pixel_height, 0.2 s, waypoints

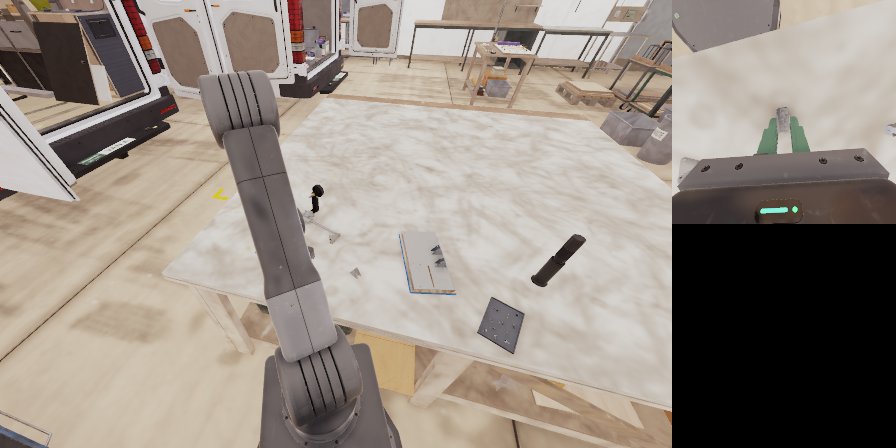R -126 709 526, 0 100 0, -92 0 39, 16. Base. Camera 736, 0 68 73, 100 0 0

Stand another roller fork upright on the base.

R318262063500460500484 B500501500
